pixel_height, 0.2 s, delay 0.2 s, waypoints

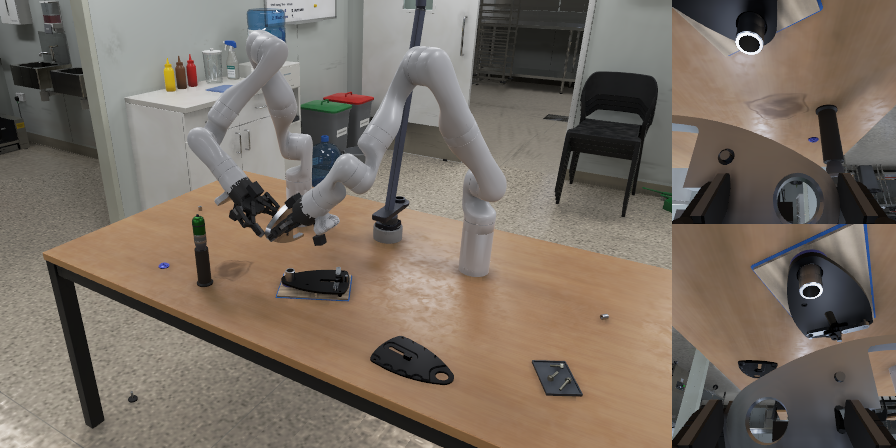R -184 651 1411, 63 67 -40, 54 1 84, 80. L -148 653 1386, -62 68 40, -55 -1 -83, 72. Camera 844, 0 42 91, 100 0 0

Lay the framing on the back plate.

R263223193501500500460 L286231191502500501494
